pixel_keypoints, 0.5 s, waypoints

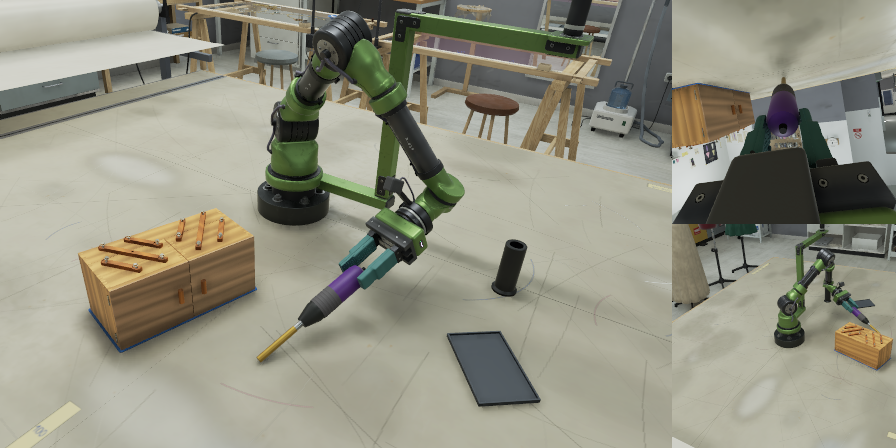R 34 80 844, -73 63 -29, 63 43 -65, 37. Camera 1348, 6 -86 -51

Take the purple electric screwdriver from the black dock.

R522408319477506384496527387
